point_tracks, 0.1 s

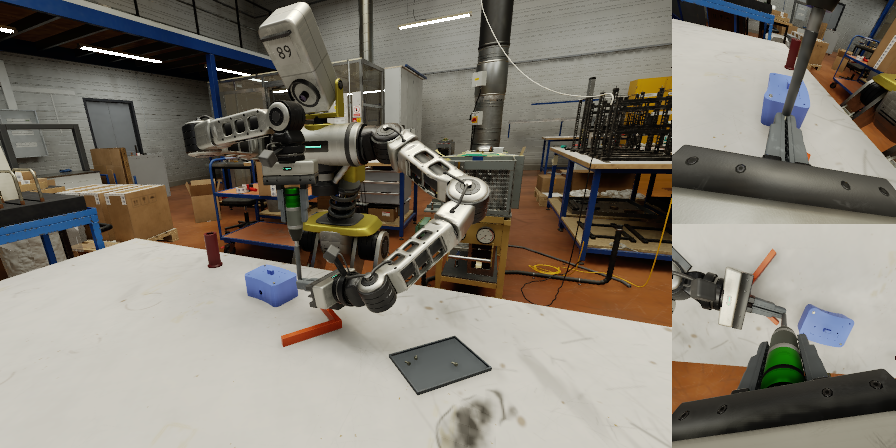R -92 -17 693, 4 96 27, -99 1 14, 35. L -76 139 731, -74 6 67, 64 -24 72, 2. Base. Camera 406, -5 -96 -28
0: (289.0, 160.1, 0.661)
1: (305.6, 215.1, 0.689)
2: (281.6, 215.4, 0.697)
10: (340.7, 286.8, 0.650)
11: (305.5, 281.0, 0.739)
12: (298.8, 284.5, 0.723)
base: (0.000, 0.000, 0.000)

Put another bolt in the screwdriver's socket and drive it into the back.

0: (289.1, 160.7, 0.661)
1: (303.5, 215.6, 0.691)
2: (284.0, 215.8, 0.697)
10: (340.7, 286.6, 0.650)
11: (305.2, 280.7, 0.738)
12: (299.0, 284.0, 0.723)
